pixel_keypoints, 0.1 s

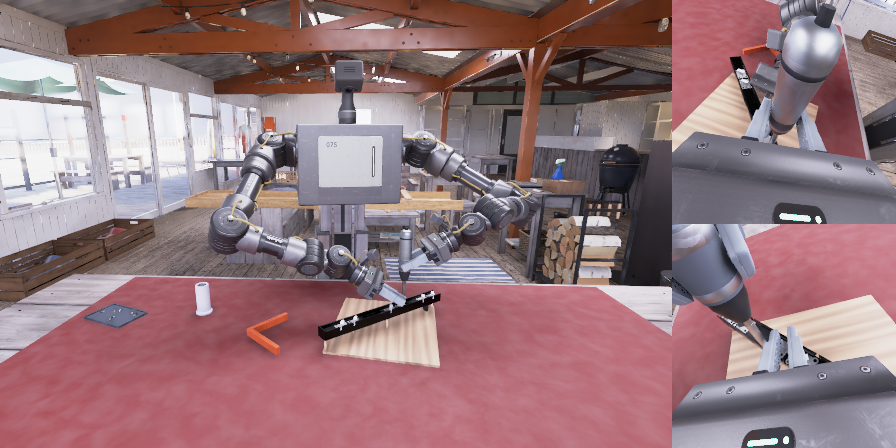R 181 212 1030, 86 50 -9, -24 24 -94, 11. L 192 113 1035, -88 47 9, -3 -24 97, 35. Base. Camera 527, 0 -97 -24

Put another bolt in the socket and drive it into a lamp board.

R526580501563611501563618501 L605531500566558484568561517 B500500500
